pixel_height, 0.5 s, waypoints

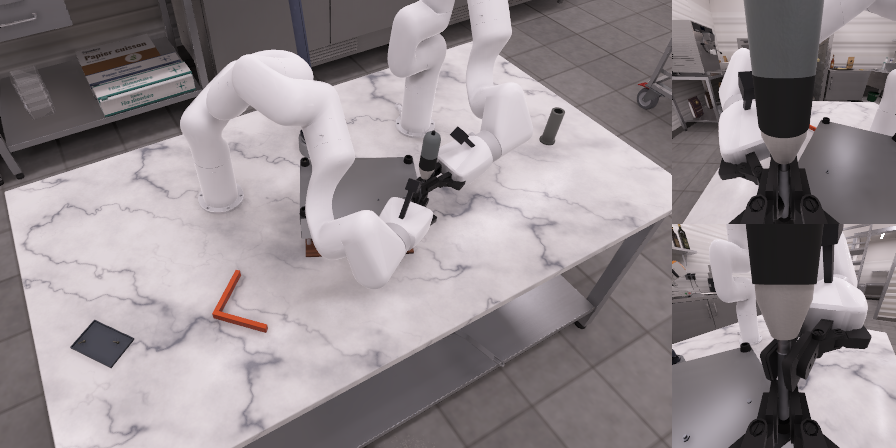R 187 848 818, 46 18 87, 89 1 -46, 10. L 206 808 839, -84 17 -52, -53 -1 85, 10. Camera 1049, 0 75 66, 100 0 0

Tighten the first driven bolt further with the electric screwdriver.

R416199202500539500490 L429182243499539500490
